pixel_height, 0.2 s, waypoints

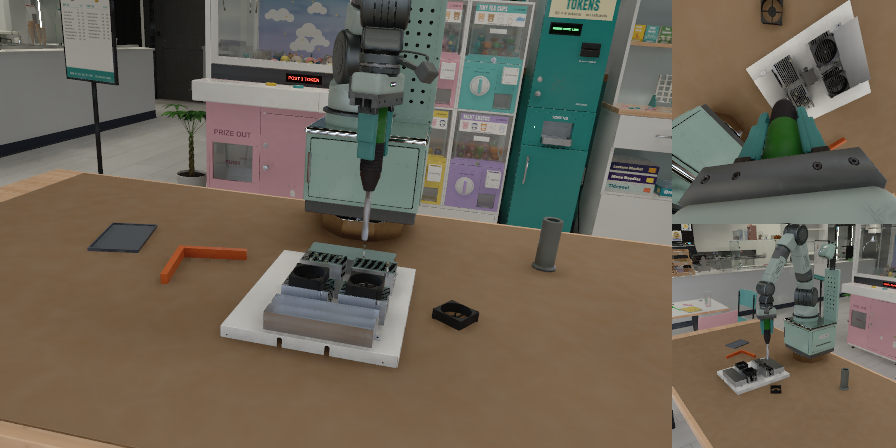R 73 176 886, 0 100 0, -52 0 -85, 37. Camera 428, 2 33 94, 100 -7 0

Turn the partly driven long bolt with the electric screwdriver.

R372150249500500500463
